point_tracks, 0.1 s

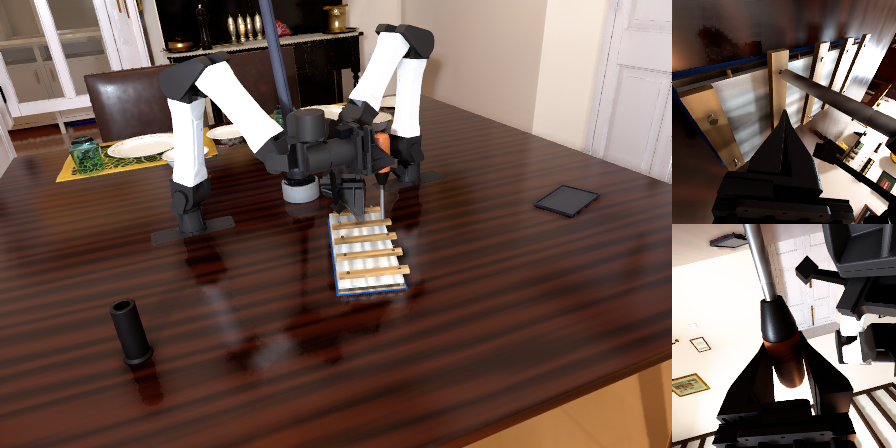R 105 -138 1055, 86 -28 42, -51 -37 78, 37. L 58 -17 1115, -4 97 -25, -16 -25 -95, 0. Camera 542, -7 -88 -46
0: (335.7, 172.3, 1.004)
1: (391.2, 162.6, 1.032)
2: (375.9, 155.7, 1.077)
10: (361.8, 166.1, 1.145)
11: (359.9, 214.2, 1.106)
12: (360.9, 216.6, 1.125)

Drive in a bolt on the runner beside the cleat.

0: (336.0, 173.0, 1.004)
1: (390.0, 162.7, 1.037)
2: (377.4, 156.9, 1.074)
10: (361.8, 166.2, 1.145)
11: (359.9, 214.3, 1.105)
12: (360.9, 216.6, 1.125)
